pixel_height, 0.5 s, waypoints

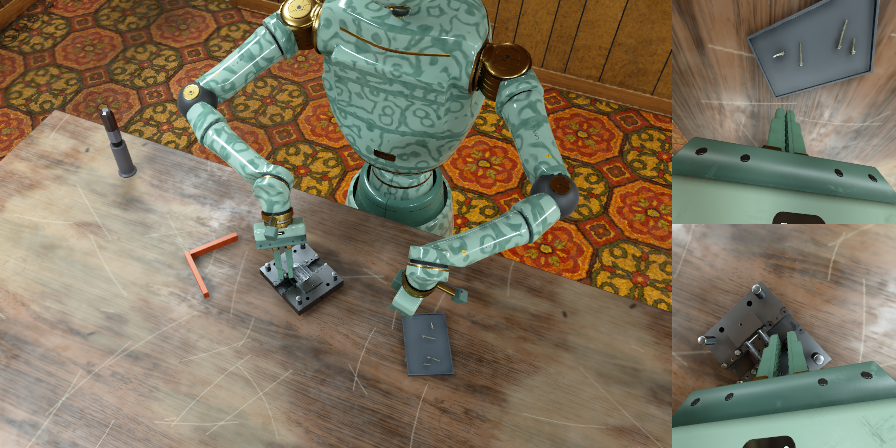R -136 1241 876, 8 88 -47, -99 0 -17, 11. L 123 1211 760, -15 98 15, -52 5 -85, 2. Base. Camera 1279, -1 77 63, 100 2 0

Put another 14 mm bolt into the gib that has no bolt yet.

R286265064501500500499 L378278078546505577499 B500500500
